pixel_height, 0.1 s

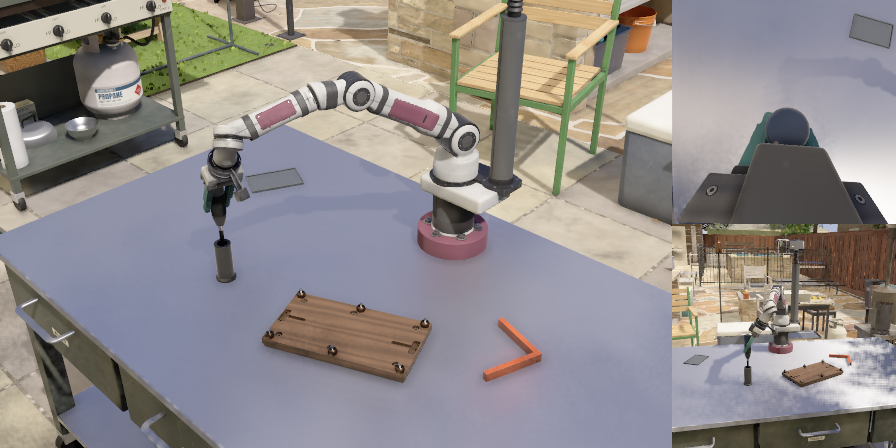R -294 921 1599, -24 87 44, 88 0 48, 34. Camera 1114, -2 52 85, 100 3 0

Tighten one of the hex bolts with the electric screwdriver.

R215192223501500500466
